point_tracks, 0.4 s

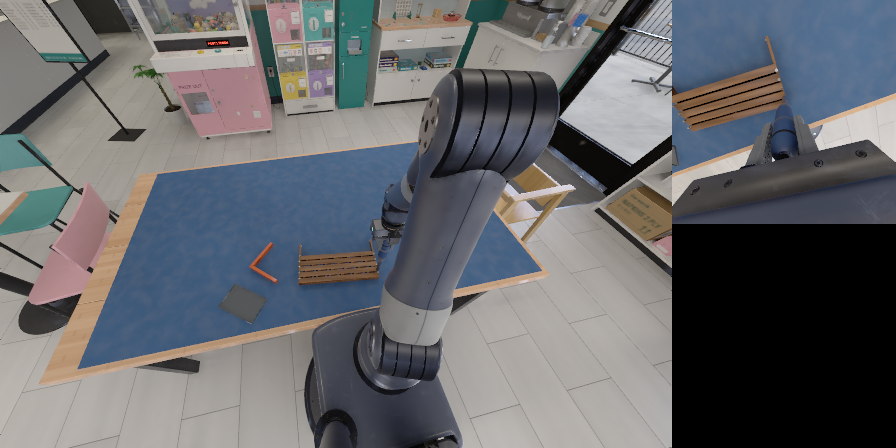R 161 72 737, 0 61 80, 100 -8 6, 30. Base. Camera 836, 0 -60 -80
0: (391.3, 222.7, 0.642)
1: (376.6, 245.5, 0.736)
2: (391.5, 244.2, 0.739)
base: (0.000, 0.000, 0.000)

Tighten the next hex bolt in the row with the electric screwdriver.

0: (391.1, 224.0, 0.645)
1: (381.0, 246.1, 0.740)
2: (387.0, 245.6, 0.741)
